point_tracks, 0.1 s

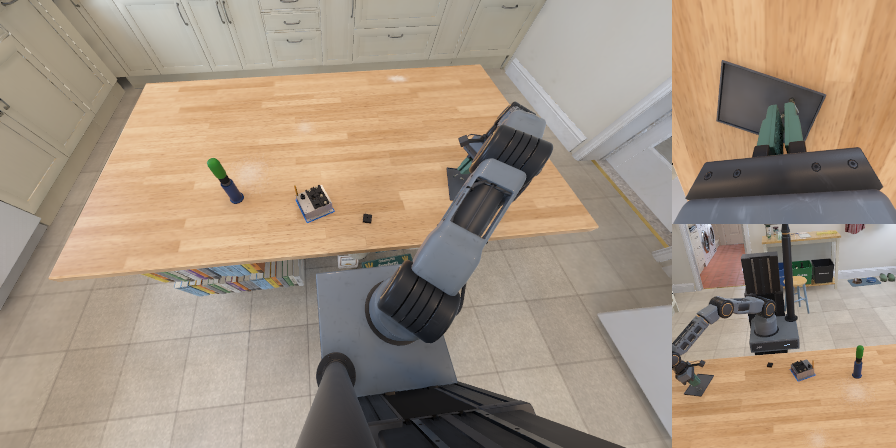R 451 -192 783, -31 57 76, -32 -82 48, 7. Base. Camera 654, 0 -47 -88
0: (493.0, 138.7, 0.692)
1: (466.2, 170.8, 0.777)
2: (461.6, 165.4, 0.790)
base: (0.000, 0.000, 0.000)

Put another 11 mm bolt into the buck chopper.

0: (484.1, 131.7, 0.673)
1: (461.9, 167.5, 0.752)
2: (457.3, 164.1, 0.763)
